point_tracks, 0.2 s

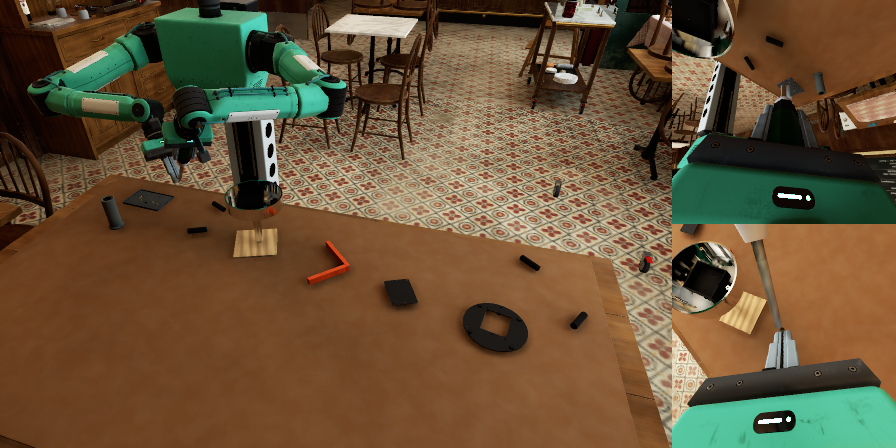R -466 -134 1289, 38 92 5, -79 35 -50, 2. L -397 -182 1153, -38 36 85, -88 14 -45, 33. Base. Camera 864, 0 -81 -59
0: (158.9, 138.7, 1.283)
1: (178.9, 176.0, 1.295)
2: (171.7, 178.2, 1.284)
10: (187.4, 128.1, 1.051)
11: (172.5, 153.8, 1.141)
12: (193.4, 152.5, 1.165)
base: (0.000, 0.000, 0.000)

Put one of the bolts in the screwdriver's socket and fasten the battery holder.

0: (160.5, 137.9, 1.283)
1: (180.2, 175.3, 1.294)
2: (173.5, 177.3, 1.284)
10: (187.6, 127.7, 1.051)
11: (179.0, 153.0, 1.148)
12: (187.0, 152.6, 1.157)
